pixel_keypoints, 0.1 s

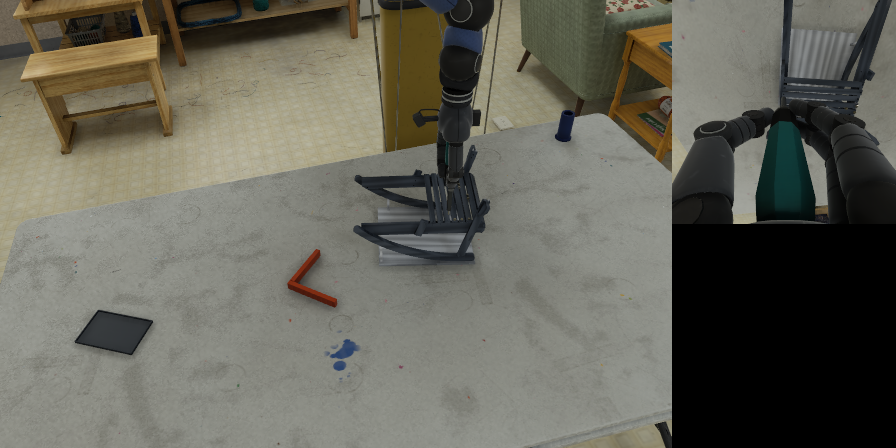R 249 -110 1263, 6 75 66, 4 -66 75, 18, tips 0 -23 176, 15 15 177, -15 19 177. Base. Camera 1038, -7 -75 -66

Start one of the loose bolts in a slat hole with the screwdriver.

R617353500613428504612419496t500521491i500484494m500482492 B500500500
